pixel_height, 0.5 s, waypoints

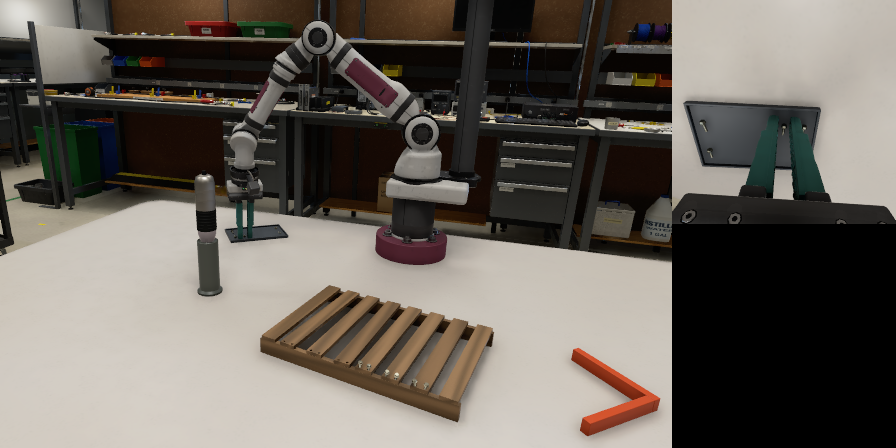R -217 412 1171, -4 99 11, -95 0 -32, 12. Camera 428, 1 31 95, 100 -3 0

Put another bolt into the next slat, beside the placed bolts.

R244232016500500500495
